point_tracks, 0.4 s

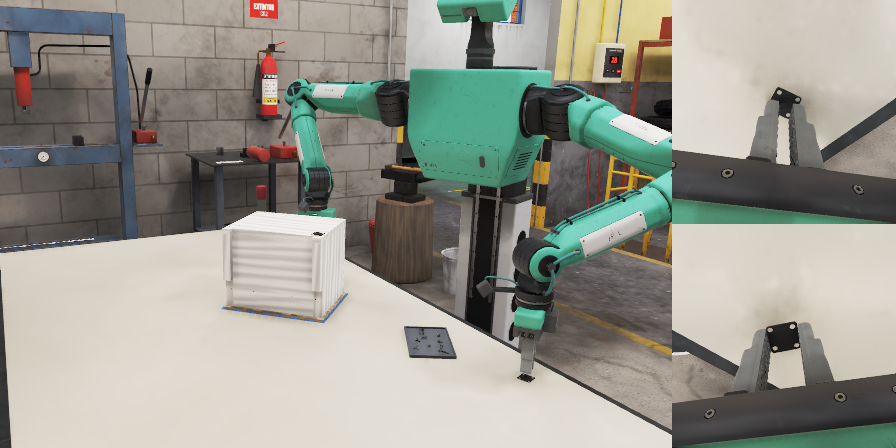R -60 70 1908, -1 97 24, -97 -7 24, 26. L 364 267 1169, -2 97 23, 44 -20 87, 10. Base. Camera 559, 2 -97 -24
0: (315.9, 207.6, 1.880)
1: (322.8, 246.0, 1.903)
2: (308.6, 244.8, 1.913)
10: (532.1, 304.0, 1.141)
11: (527.6, 360.1, 1.182)
12: (524.8, 366.6, 1.156)
base: (0.000, 0.000, 0.000)

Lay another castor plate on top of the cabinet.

0: (316.0, 207.6, 1.880)
1: (321.7, 245.9, 1.903)
2: (309.7, 244.8, 1.913)
10: (531.6, 312.7, 1.144)
11: (527.0, 368.3, 1.186)
12: (524.7, 375.0, 1.159)
